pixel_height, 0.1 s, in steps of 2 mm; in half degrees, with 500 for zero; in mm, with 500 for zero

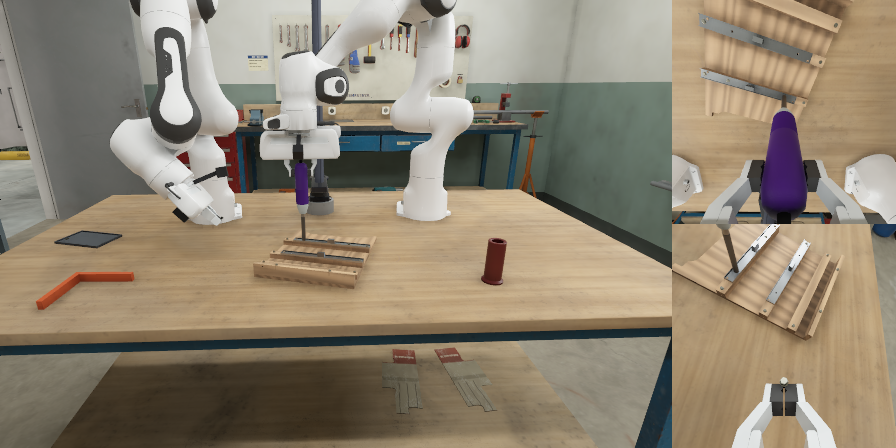R -288 300 886, 69 73 0, 18 -18 -97, 2. L -91 210 1005, 1 100 1, -100 1 -4, 33. Camera 1186, 0 33 94, 100 0 0

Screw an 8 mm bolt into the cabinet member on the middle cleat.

R237221439508506490499 L300172486500500501467
